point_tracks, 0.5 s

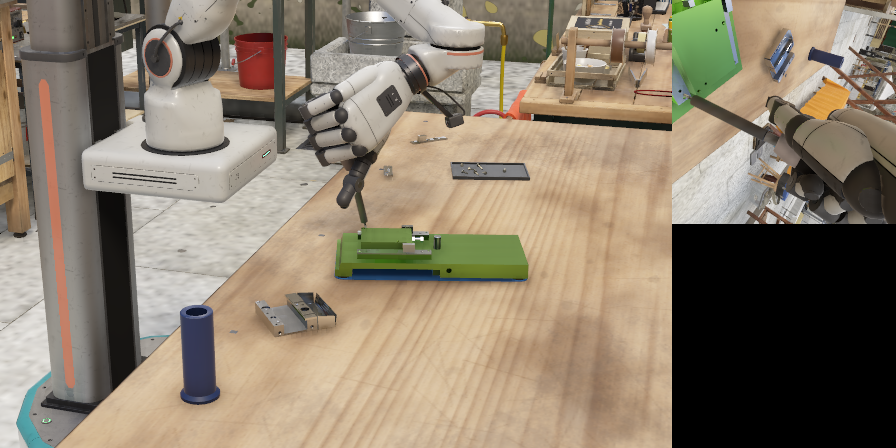R -54 -113 1743, -84 30 45, -24 53 -81, 0, tips 93 135 112, 31 52 96, 8 51 81, -16 50 78, -41 60 91. Base. Camera 1415, 0 -94 -34
0: (366.3, 124.2, 1.689)
1: (302.0, 147.1, 1.751)
2: (298.5, 153.3, 1.735)
3: (0.093, 0.135, 0.112)
4: (0.031, 0.052, 0.096)
5: (0.008, 0.051, 0.081)
6: (-0.016, 0.050, 0.078)
7: (-0.041, 0.060, 0.091)
base: (0.000, 0.000, 0.000)

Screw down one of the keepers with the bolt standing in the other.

0: (366.3, 124.8, 1.689)
1: (302.2, 148.1, 1.751)
2: (298.7, 154.4, 1.735)
3: (0.092, 0.136, 0.113)
4: (0.031, 0.053, 0.093)
5: (0.008, 0.052, 0.079)
6: (-0.017, 0.051, 0.076)
7: (-0.041, 0.060, 0.090)
